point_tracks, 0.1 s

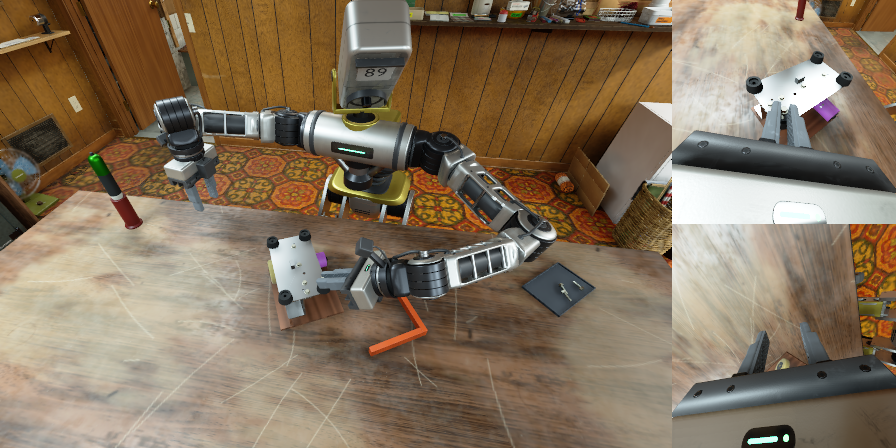R -313 -60 747, 0 73 68, 35 -64 69, 44. L -20 112 624, -81 13 57, 43 -54 73, 10. Base. Camera 635, -1 -73 -68
0: (188.9, 154.1, 0.665)
1: (196.3, 206.2, 0.725)
2: (213.2, 190.6, 0.769)
10: (377.9, 277.2, 0.555)
11: (328.3, 273.8, 0.635)
12: (321.4, 283.9, 0.613)
base: (0.000, 0.000, 0.000)

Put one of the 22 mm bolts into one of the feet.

0: (188.8, 154.1, 0.665)
1: (196.2, 206.2, 0.725)
2: (213.2, 190.6, 0.769)
10: (377.8, 277.5, 0.555)
11: (329.9, 271.7, 0.641)
12: (319.6, 286.8, 0.608)
